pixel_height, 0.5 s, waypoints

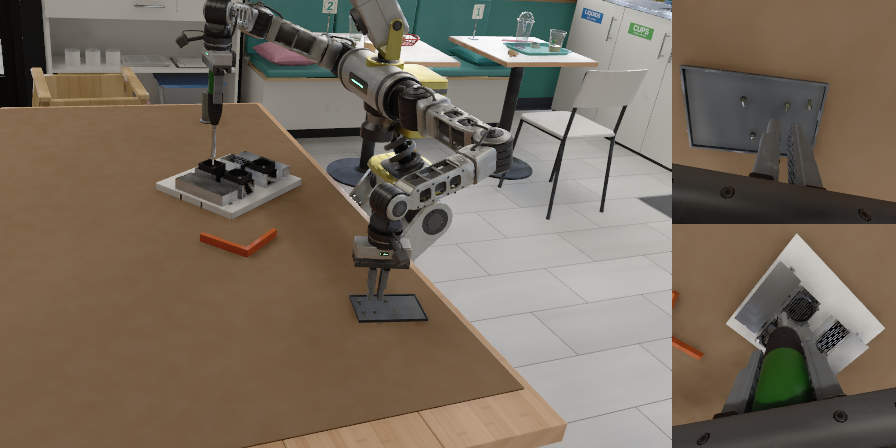R -247 546 1767, -1 100 0, -39 0 92, 37. L 164 776 1272, 0 100 0, -100 0 -9, 9. Base. Camera 818, 5 44 90, 99 -11 0

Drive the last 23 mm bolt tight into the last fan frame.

R215097265500500501463 L374298030500494500501 B501500500
